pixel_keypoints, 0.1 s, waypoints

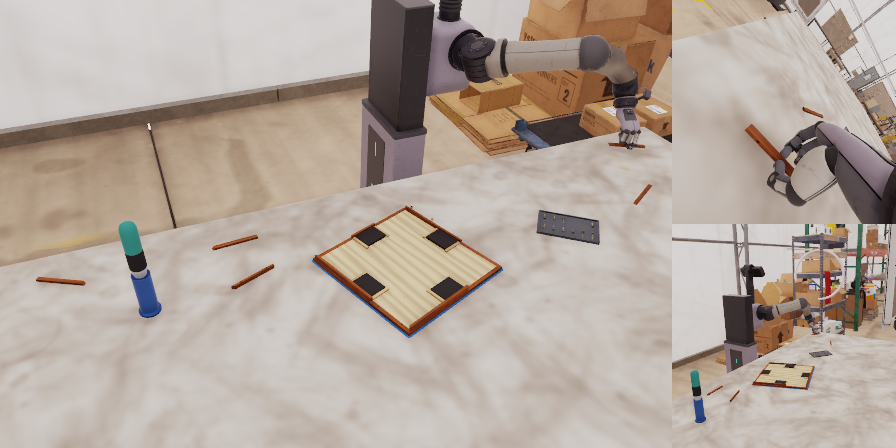R 866 -231 1754, 0 79 62, 4 62 -78, 0, tips 15 30 90, 15 49 91, 5 38 53, -9 36 46. Base. Camera 914, 0 -79 -61

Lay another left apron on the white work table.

R798333504783383506787391502t500505497i501495497m500500500r500500500
